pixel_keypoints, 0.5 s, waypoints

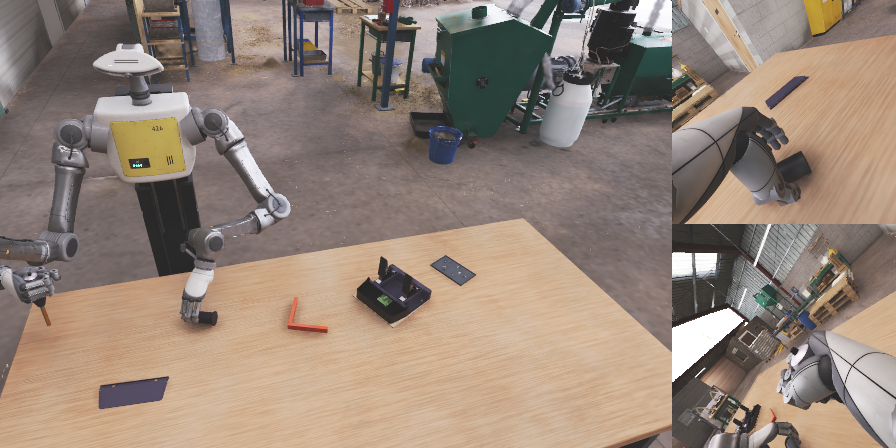R -725 138 1167, 90 -18 40, 43 54 -72, 0, tips 22 61 116, 21 38 77, 6 37 76, -10 33 70. L -465 277 1430, -17 79 59, 13 -58 81, 63, tips 12 -11 134, 25 -91 135, 6 -91 136, -11 -91 131. Base. Camera 1892, 4 -81 -58

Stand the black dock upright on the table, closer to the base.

R174592499228571499228578500t501508496i500509484m500509486r499510486 L356588502362614499353639505t500500500i500500500m500500500r500500500 B500500500
